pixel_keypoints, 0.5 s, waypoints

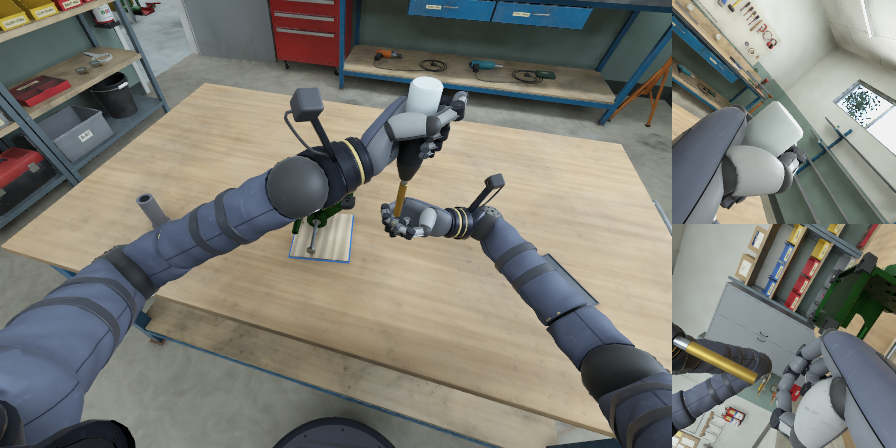R 95 8 524, -69 39 -61, -71 -54 45, 0, tips 17 38 106, 19 51 108, 7 45 63, -10 43 56, -22 42 51. L 162 -121 356, 98 9 -19, -18 84 -51, 0, tips 36 -64 103, 19 -34 73, 6 -33 73, -9 -28 69, -21 -28 68. Base. Head 7 50. Camera 637, 0 -64 -77

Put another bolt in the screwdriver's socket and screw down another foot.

R588464490559506486547494491t503515490i503487490m500500500r500500500l500500500 L534344497633356498632339498t497491494i502490480m500488482r499486481l499487479 B500500501
